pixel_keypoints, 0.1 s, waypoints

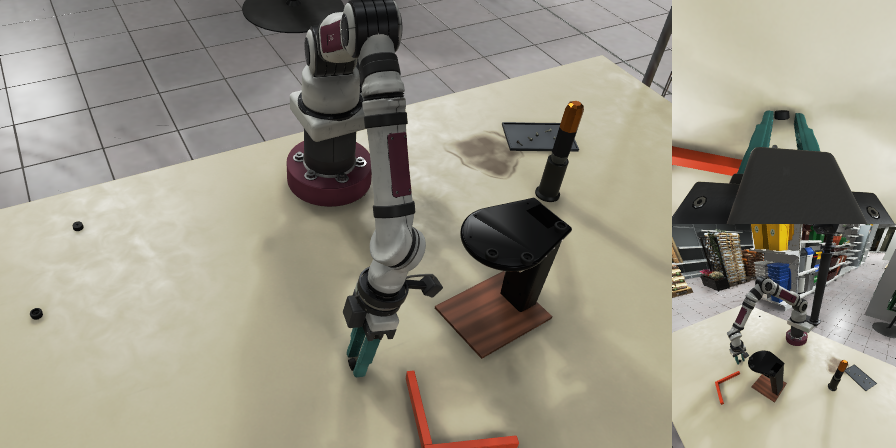R 32 207 1021, -19 74 65, -26 -67 69, 26. Camera 871, 2 -72 -69

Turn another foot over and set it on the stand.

R551623507525718499517682499
